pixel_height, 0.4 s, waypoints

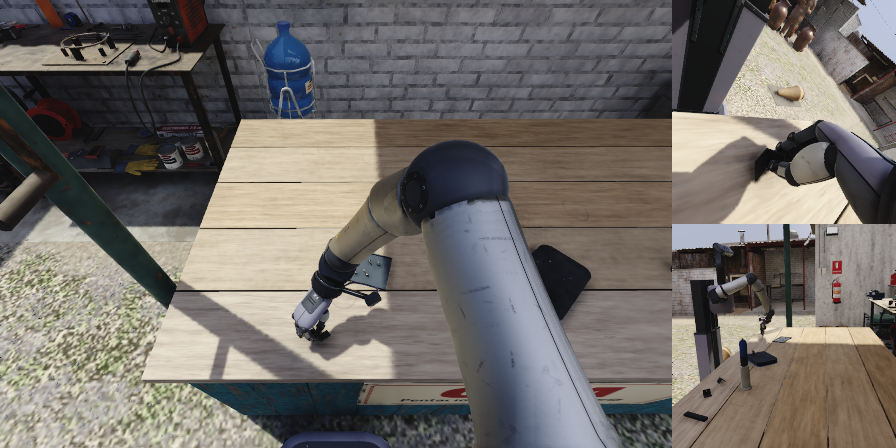R -43 617 219, 6 99 -8, -78 0 -62, 0, tips 13 34 104, 19 45 105, 4 43 105, -9 36 47. Base. Head 0 50. Camera 647, 0 77 64, 100 0 0

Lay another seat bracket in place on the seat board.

R316333030525485524500t500512496i499494497m500493497r500500500 B500500500
